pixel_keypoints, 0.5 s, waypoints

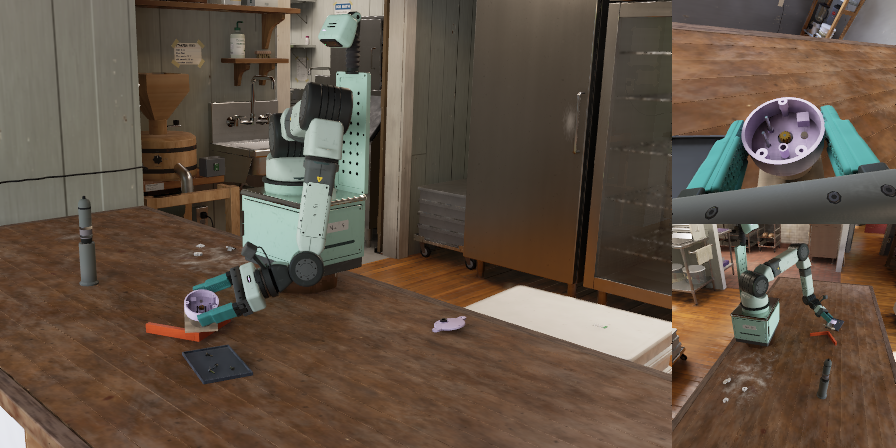R -270 163 1525, -94 34 -1, -25 -66 71, 68. Camera 597, 1 -97 -23

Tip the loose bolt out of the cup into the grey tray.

R414585511358626523364594526
